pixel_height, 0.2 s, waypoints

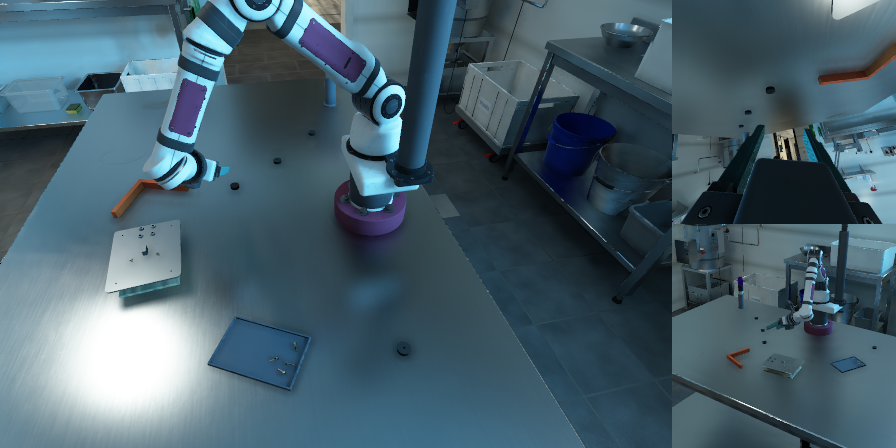R -278 459 683, -7 55 83, -96 -26 9, 56. Camera 588, 0 68 73, 100 0 0

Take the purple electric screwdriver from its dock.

R221151139492519505500
